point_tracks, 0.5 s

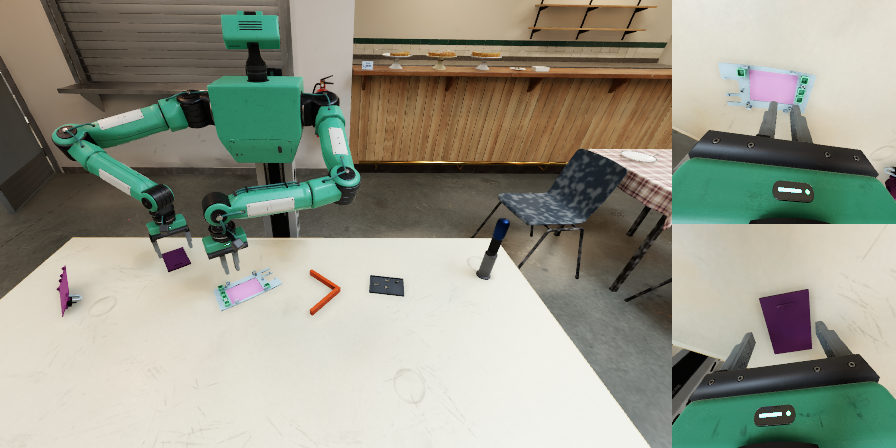R -574 90 1091, -2 83 55, -80 31 -51, 90. L -313 132 917, -1 82 57, -85 29 -44, 20. Base. Camera 1510, 1 -83 -56
0: (164.7, 220.0, 1.024)
1: (190.3, 242.7, 1.118)
2: (157.3, 253.7, 1.063)
10: (222.9, 234.8, 0.848)
11: (224.1, 269.3, 0.908)
12: (237.4, 264.6, 0.925)
base: (0.000, 0.000, 0.000)

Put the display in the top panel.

0: (163.6, 227.3, 1.038)
1: (189.4, 248.9, 1.133)
2: (157.0, 260.3, 1.078)
10: (222.9, 234.9, 0.848)
11: (224.0, 269.3, 0.908)
12: (237.3, 264.6, 0.925)
